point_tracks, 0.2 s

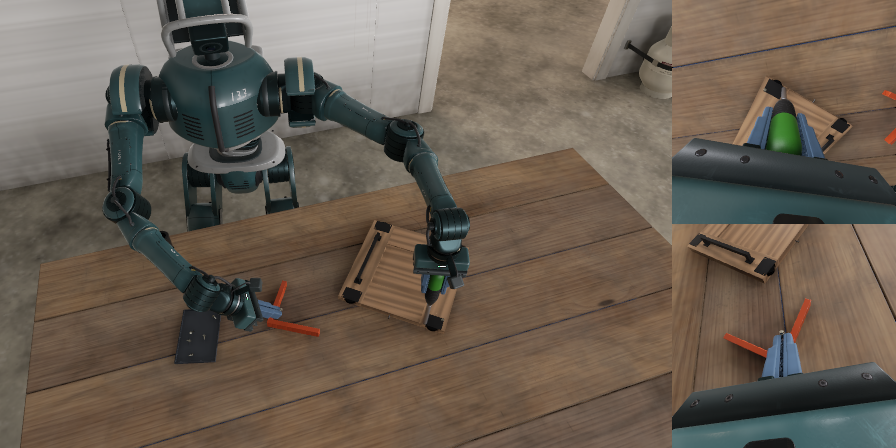R -145 210 1190, 65 31 69, 35 69 -64, 2. L 221 143 1128, -1 68 73, -100 -7 5, 32. Base. Camera 1847, 0 -68 -73
0: (234.2, 301.0, 1.107)
1: (272.8, 307.6, 1.197)
2: (275.3, 314.9, 1.183)
10: (441.4, 252.3, 1.040)
11: (421.2, 285.4, 1.129)
12: (444.3, 287.1, 1.126)
base: (0.000, 0.000, 0.000)

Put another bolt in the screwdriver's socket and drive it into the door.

0: (234.4, 301.1, 1.107)
1: (273.0, 308.0, 1.196)
2: (275.3, 314.7, 1.184)
10: (441.4, 252.0, 1.039)
11: (428.3, 285.7, 1.128)
12: (437.3, 286.3, 1.127)
